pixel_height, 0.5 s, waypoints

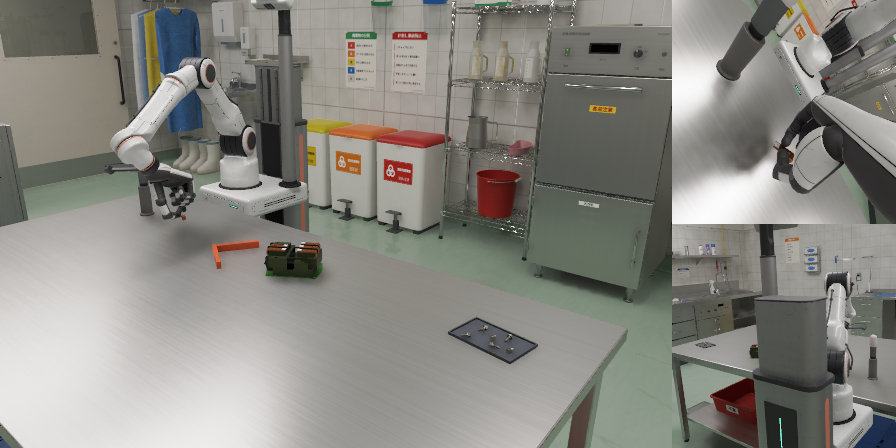R -505 569 1711, 23 97 -8, 32 0 95, 0, tips 25 51 154, 26 80 157, 9 62 94, -14 58 84, -30 57 76. Base. Camera 598, 0 33 95, 100 1 0

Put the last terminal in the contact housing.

R177216034500499501500t500503499i500496498m500500500r500501500l500500500 B500500500
